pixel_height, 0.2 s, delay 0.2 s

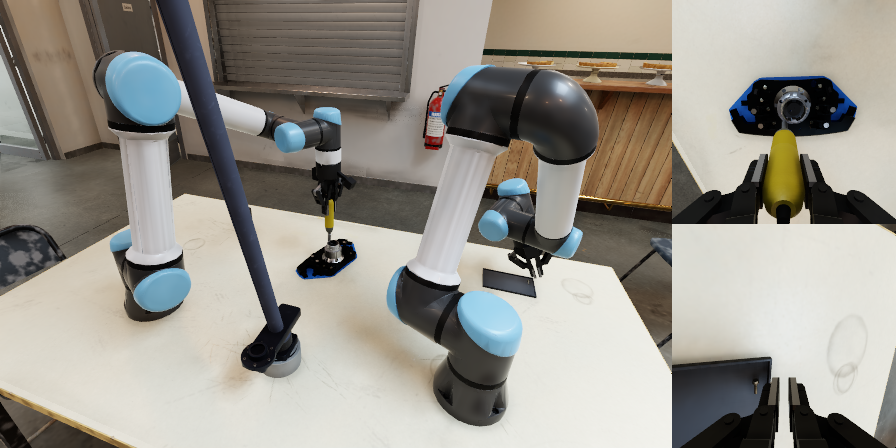R 610 632 877, 42 90 -11, 87 -44 -23, 8. L -17 490 1014, 2 100 1, -63 2 -78, 29. Camera 682, 0 48 88, 100 -1 0

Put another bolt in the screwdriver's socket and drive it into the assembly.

R535269050500500500501 L328206187500500499491
